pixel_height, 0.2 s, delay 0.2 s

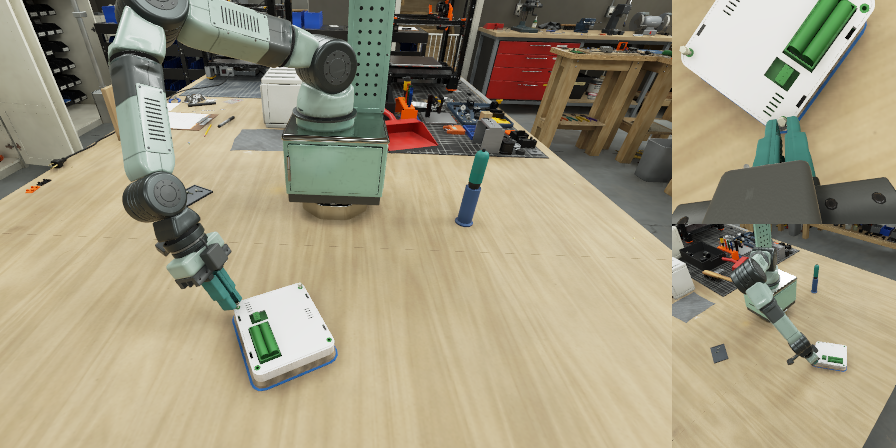R -186 485 449, 43 89 -14, -32 1 -95, 8. Camera 534, 1 57 82, 100 -2 0

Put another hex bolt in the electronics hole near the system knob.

R229300047500500500507
